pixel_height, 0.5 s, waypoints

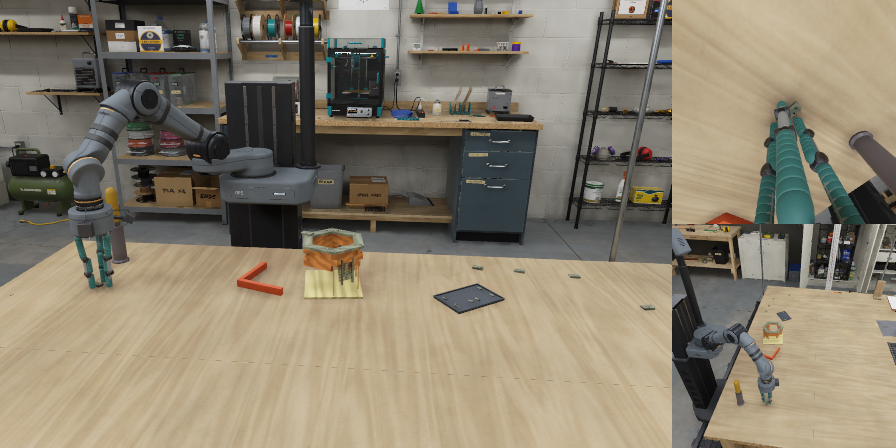R -608 578 1190, 0 100 -1, -95 0 32, 31. Base. Camera 595, 0 33 94, 100 0 0

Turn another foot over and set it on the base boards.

R100281012500500500500 B500500500
